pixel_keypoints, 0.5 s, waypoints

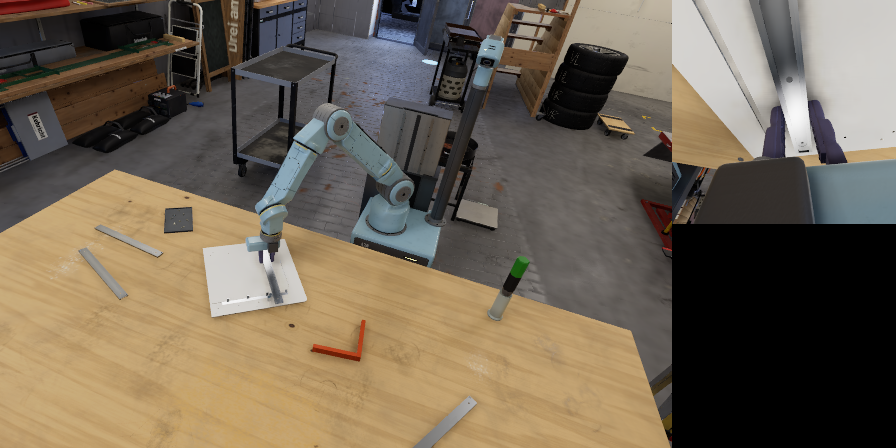R -220 114 1354, -12 80 58, -94 11 -33, 24. Base. Camera 1691, 12 -80 -58

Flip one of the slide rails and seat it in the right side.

R435506499442547501425550498
